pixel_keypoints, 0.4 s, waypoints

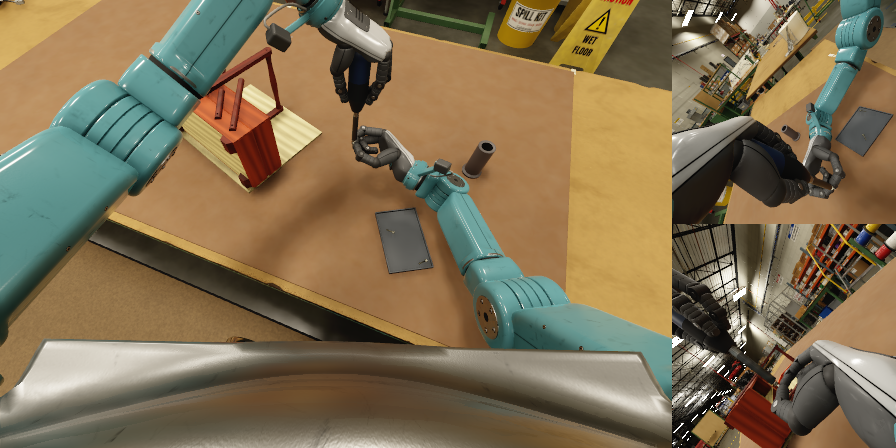R 28 -162 603, -98 1 -18, -9 -88 46, 0, tips 18 41 105, 19 54 107, 6 45 63. L 45 -223 497, 4 39 92, -100 -2 5, 24, tips 20 -18 124, 25 -58 126, 6 -55 126. Base. Camera 1353, 0 -46 -89

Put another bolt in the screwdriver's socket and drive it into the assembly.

R567385499513387499512376499t500504497i501496498m500500501 L528197506517305504533304506t499481496i498507497m499512493 B500500500
